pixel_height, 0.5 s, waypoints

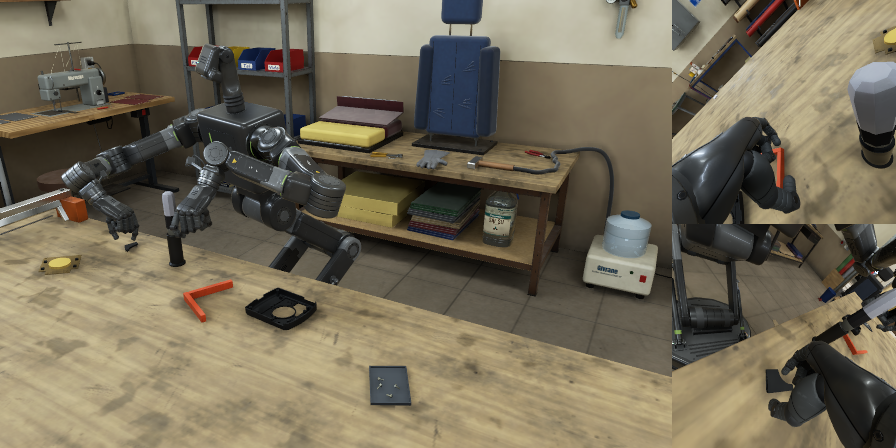R -668 696 1585, 0 100 0, 99 0 -12, 26, tips 15 18 124, 15 74 125, 6 44 74, -10 40 66, -21 39 59. L -393 602 1371, 0 100 0, 60 0 80, 31, tips 16 -15 108, 16 -79 108, 6 -44 75, -10 -40 66, -21 -39 59. Base. Camera 734, -1 39 92, 100 2 0

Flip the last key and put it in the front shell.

R127240021500502500499t500500500i500500500r500500500l500500500 L192234131500499500499t500500500i500500500m500500500r500500499l499500500 B500499500
